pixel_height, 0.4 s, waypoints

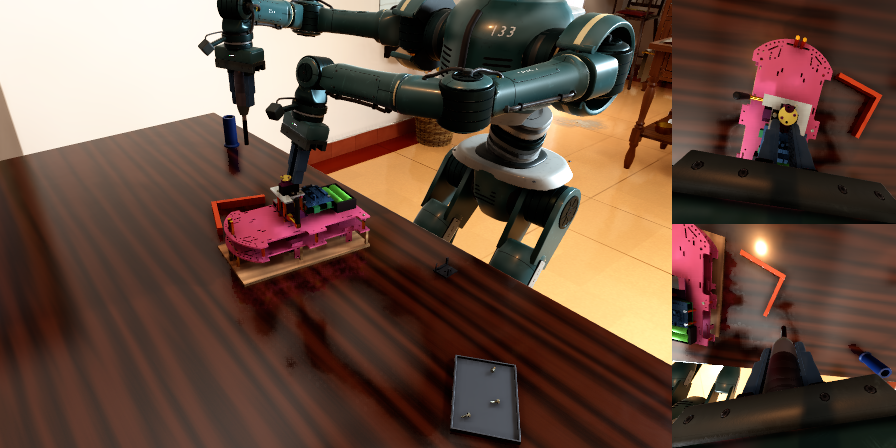R -219 384 1219, 0 100 -1, -85 0 53, 31. L -84 465 973, -23 97 -13, -50 0 86, 14. Base. Camera 634, 0 51 86, 100 0 0

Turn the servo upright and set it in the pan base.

R242098251500500500469 L294175168500500499515
